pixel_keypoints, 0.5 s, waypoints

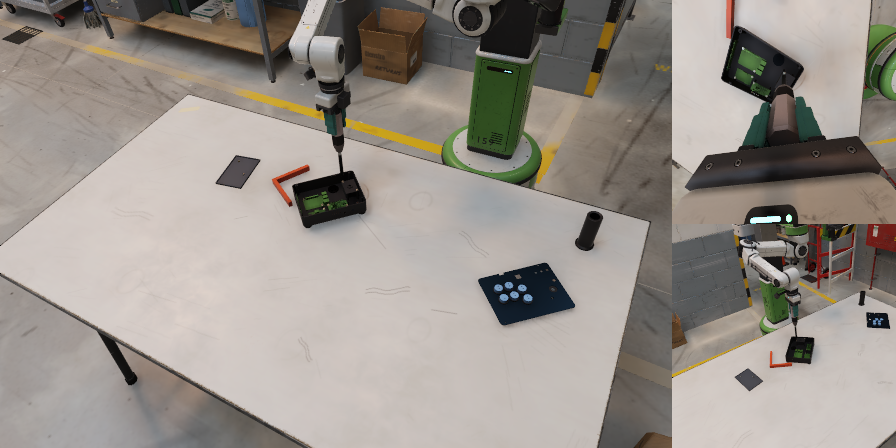R 1 -274 1465, 9 68 72, 57 -63 52, 33. Base. Camera 1897, -9 -68 -73

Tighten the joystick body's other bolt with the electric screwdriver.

R496308511498366517502360505 B500500500
